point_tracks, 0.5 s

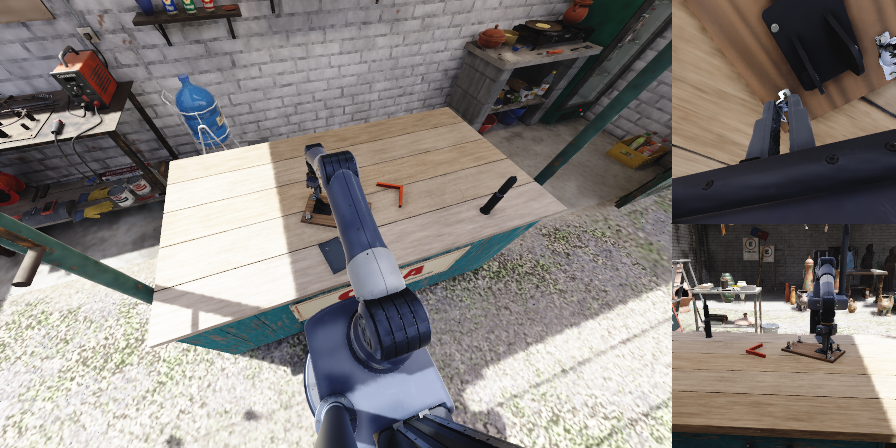R -82 -147 1052, 0 57 82, -43 74 -51, 11. Base. Camera 1604, 0 -57 -82
0: (315.7, 172.4, 0.953)
1: (319.1, 189.4, 1.059)
2: (316.0, 193.9, 1.044)
base: (0.000, 0.000, 0.000)

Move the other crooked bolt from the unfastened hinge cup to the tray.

0: (315.5, 174.2, 0.961)
1: (319.1, 191.0, 1.068)
2: (315.4, 195.2, 1.053)
